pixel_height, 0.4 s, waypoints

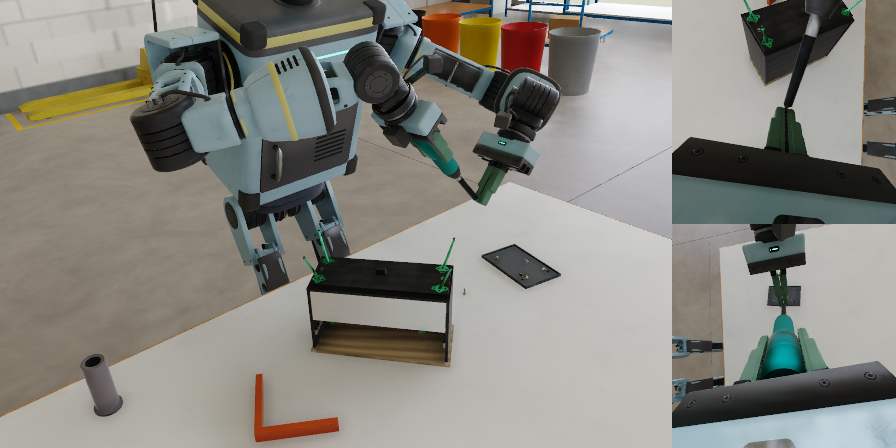R 145 368 915, 52 77 36, 62 -5 -78, 36. L 247 498 985, -51 77 -38, -59 0 81, 1. Base. Camera 716, -3 48 88, 100 7 0

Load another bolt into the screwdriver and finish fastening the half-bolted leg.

R435150348529543520464 L481196219500500500499
